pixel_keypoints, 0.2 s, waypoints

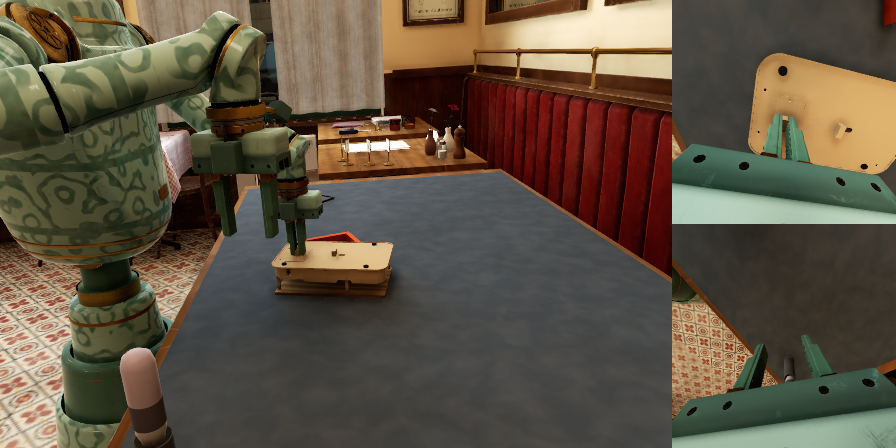R -109 3 666, 6 95 31, 95 4 -31, 49. L -80 52 1101, 7 95 32, 98 0 -22, 7. Base. Camera 465, -6 -95 -31

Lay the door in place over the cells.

R402361500 L457453503467535503458535502 B500500500
